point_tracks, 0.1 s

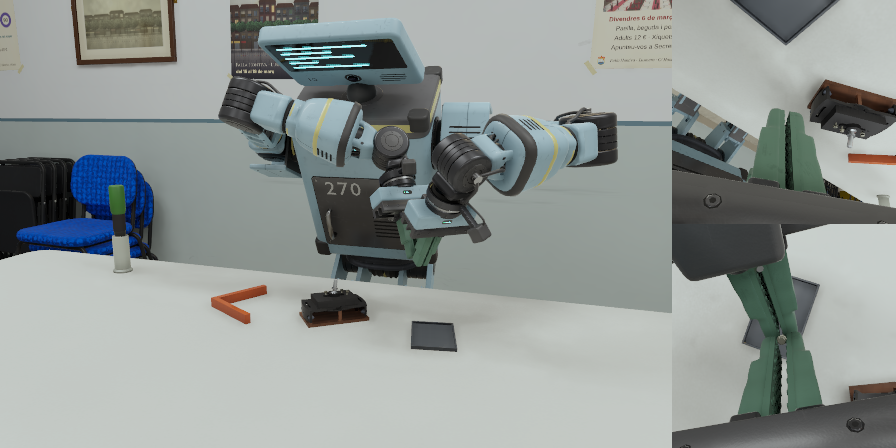R 144 49 995, 19 94 -29, -93 7 -37, 6. L 154 61 973, -19 75 64, -93 7 -37, 2. Base. Camera 397, 0 -98 -20
0: (398.8, 189.7, 1.030)
1: (419.9, 249.3, 0.999)
2: (407.3, 250.6, 0.990)
10: (442.1, 205.4, 0.896)
11: (415.4, 257.4, 0.969)
12: (426.1, 256.3, 0.977)
base: (0.000, 0.000, 0.000)

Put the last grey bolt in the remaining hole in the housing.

0: (398.9, 189.8, 1.030)
1: (419.8, 249.3, 0.999)
2: (407.5, 250.6, 0.990)
10: (442.0, 205.3, 0.897)
11: (411.9, 257.7, 0.966)
12: (429.4, 255.8, 0.980)
